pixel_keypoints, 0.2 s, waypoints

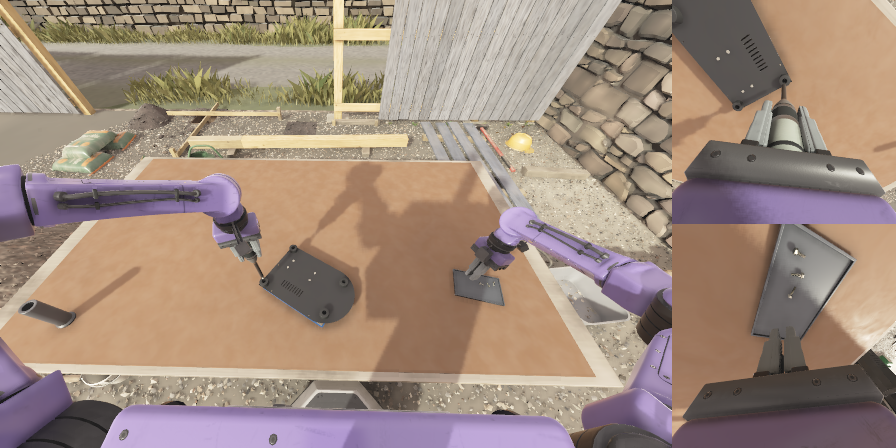R 439 161 736, -23 78 59, 32 63 -71, 9. L -230 77 612, 0 65 76, -94 25 -21, 34. Base. Camera 721, 0 -64 -77

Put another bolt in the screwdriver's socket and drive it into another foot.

R673539487644573491656584494 L398498497407544502419539494 B500500500
